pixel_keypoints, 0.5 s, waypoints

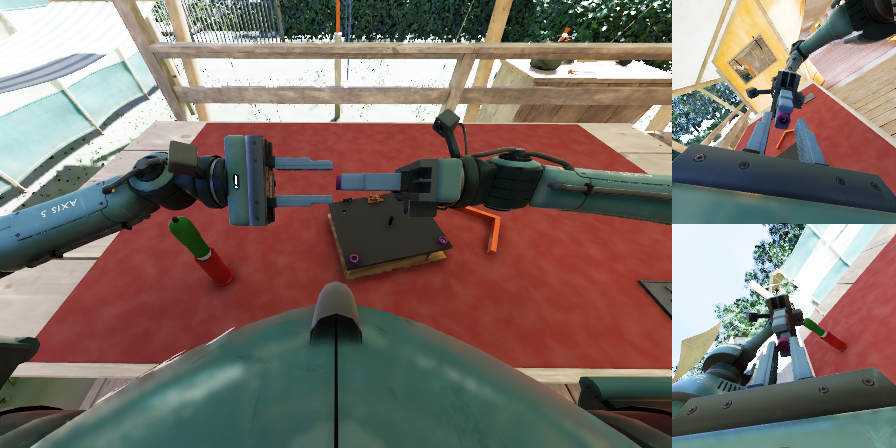R 18 -55 300, -100 0 0, 0 -14 99, 18. L -16 -55 299, 100 0 0, 0 99 14, 33. Base. Head 0 50. Camera 484, 0 -64 -77

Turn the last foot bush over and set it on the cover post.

R602437500513437530512438472 L405437501494467501494407501 B500500500 E500500
